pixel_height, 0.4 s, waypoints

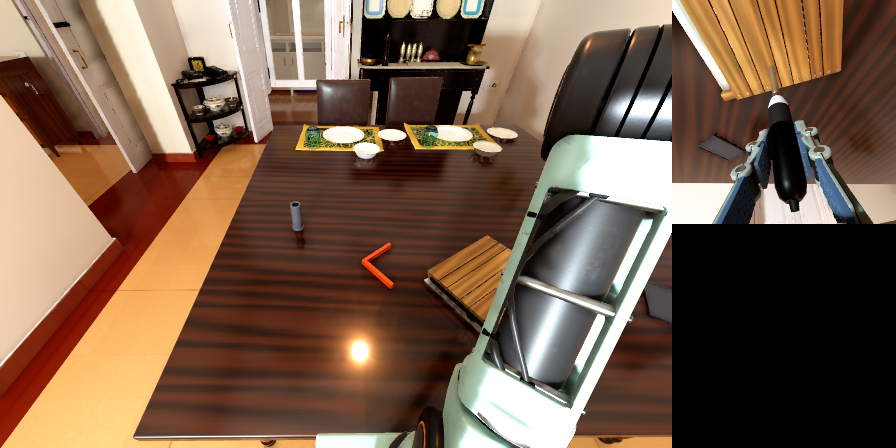R 555 420 504, 41 87 26, -53 0 85, 29. Base. Camera 688, 0 66 75, 100 0 0

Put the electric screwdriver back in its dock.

R489201277500462499471 B500500500
